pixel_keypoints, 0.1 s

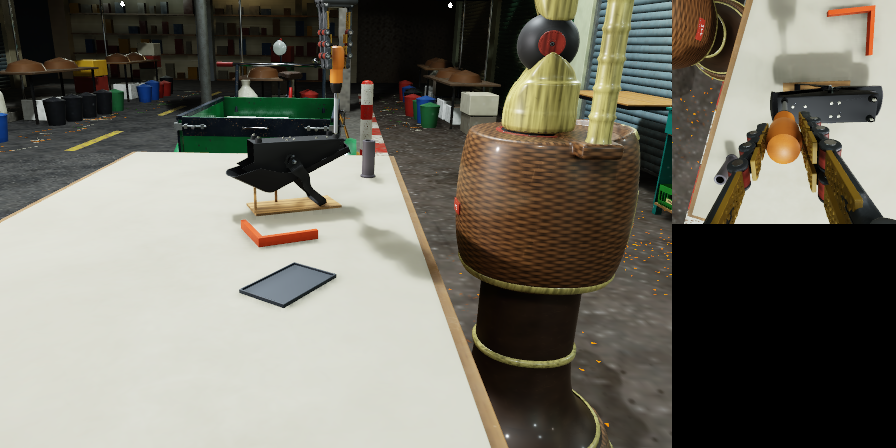R 1 -390 1310, 0 95 31, -92 12 -36, 36. Base. Camera 400, 1 -95 -31

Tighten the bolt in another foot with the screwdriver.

R500174499508255497493255502 B500500500
